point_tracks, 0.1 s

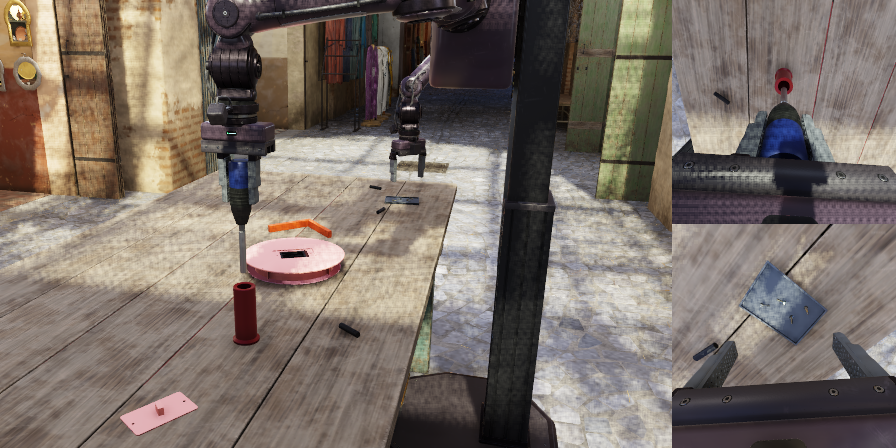R 236 -159 1936, 0 95 30, 82 -17 54, 108. L -159 -48 976, -1 95 30, -96 -9 25, 37. Base. Camera 1273, 1 -96 -30
0: (407.8, 138.6, 1.900)
1: (391.4, 177.2, 1.902)
2: (420.7, 172.5, 1.971)
10: (236.7, 121.8, 0.940)
11: (223.8, 193.0, 0.983)
12: (255.3, 195.6, 0.969)
base: (0.000, 0.000, 0.000)

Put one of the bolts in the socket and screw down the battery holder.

0: (408.9, 143.6, 1.905)
1: (397.3, 181.3, 1.917)
2: (417.2, 177.9, 1.965)
10: (236.7, 121.1, 0.940)
11: (233.9, 193.2, 0.978)
12: (245.1, 194.1, 0.973)
